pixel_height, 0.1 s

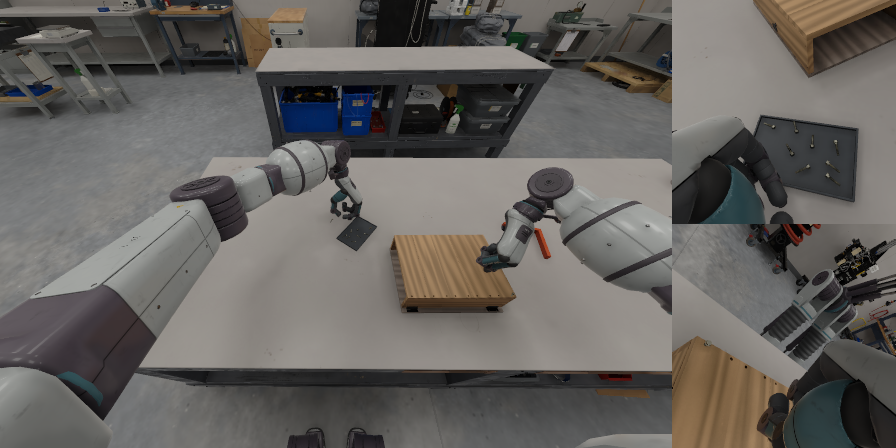R 412 575 340, -38 91 15, -41 -1 -91, 0, tips 47 77 128, 30 53 81, 7 50 80. L 18 666 595, -39 89 -23, -92 -39 5, 0, tips 24 -44 133, 27 -73 136, 9 -54 93. Base. Head 0 50. Camera 708, 0 77 64, 100 0 0

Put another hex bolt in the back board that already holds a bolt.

R475260132t500503498i500499500m500500500 L342216046503484512501t500500500i500500500m500500500
